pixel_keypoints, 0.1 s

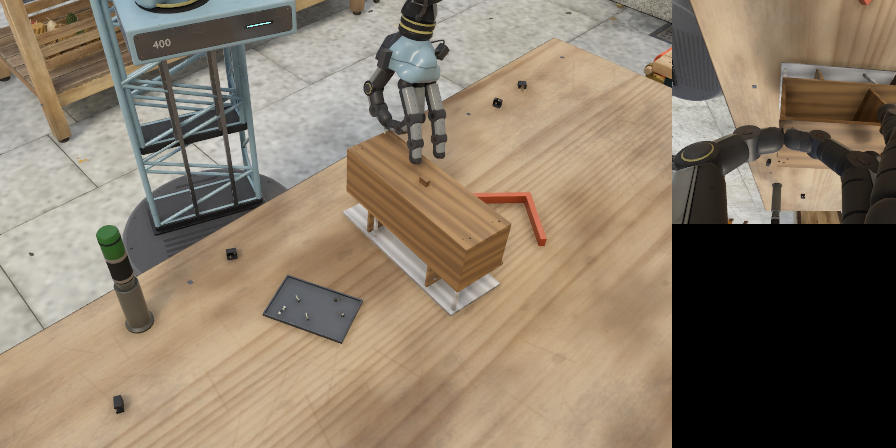R 98 -183 1175, -20 80 57, 60 56 -57, 0, tips 0 -12 158, 30 107 170, 0 9 161, -30 106 170. Base. Camera 1638, 0 -71 -71

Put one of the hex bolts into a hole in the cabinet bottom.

R568264501t500503498i500500500m500495497r500500500 B500500500
